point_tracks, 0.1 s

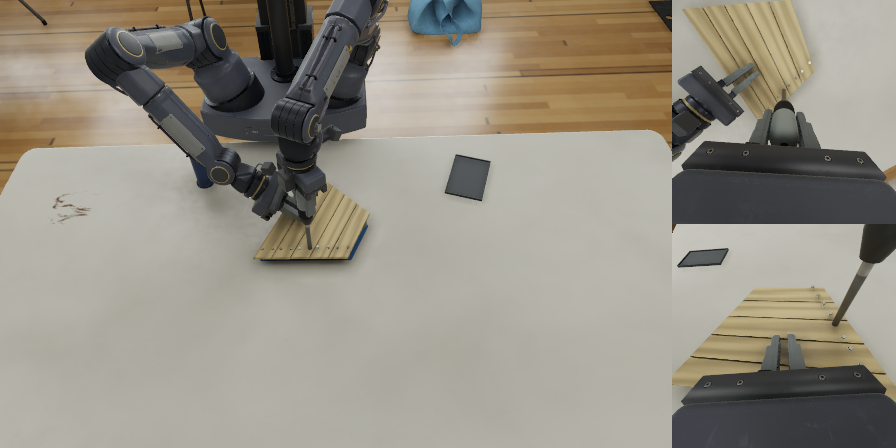R -75 -20 1264, 81 50 29, -25 76 -60, 10. L -66 -41 1098, 3 63 77, 58 62 -53, 33. Base. Camera 1011, -4 -63 -77
0: (261.5, 188.9, 1.229)
1: (305.8, 210.0, 1.274)
2: (302.3, 219.3, 1.255)
10: (299.0, 162.0, 1.005)
11: (310.8, 211.1, 1.084)
12: (296.9, 195.9, 1.112)
base: (0.000, 0.000, 0.000)

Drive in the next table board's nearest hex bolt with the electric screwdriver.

0: (261.5, 188.9, 1.230)
1: (305.8, 210.1, 1.274)
2: (302.2, 219.4, 1.256)
10: (302.1, 157.1, 0.996)
11: (312.6, 205.4, 1.078)
12: (301.2, 193.1, 1.101)
